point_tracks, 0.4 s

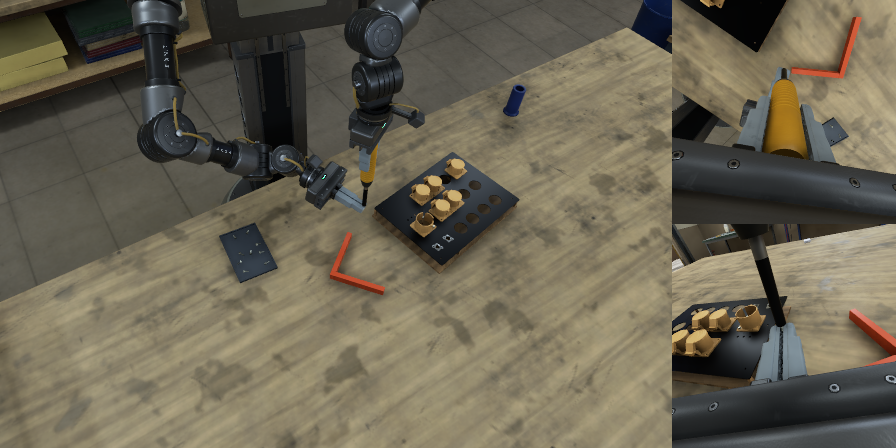R 57 -43 1214, 84 53 -14, -52 68 -52, 2. L 69 -137 1081, -3 60 80, -45 71 -55, 30. Base. Camera 1047, 3 -60 -80
0: (317.0, 178.8, 1.231)
1: (361.1, 201.9, 1.219)
2: (356.7, 207.9, 1.208)
10: (372.2, 115.0, 0.986)
11: (362.5, 166.3, 1.068)
12: (372.3, 151.1, 1.095)
base: (0.000, 0.000, 0.000)

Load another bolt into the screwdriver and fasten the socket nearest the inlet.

0: (317.0, 178.4, 1.231)
1: (362.6, 199.5, 1.223)
2: (355.2, 209.3, 1.204)
10: (372.3, 114.9, 0.985)
11: (365.6, 161.4, 1.076)
12: (369.5, 155.4, 1.087)
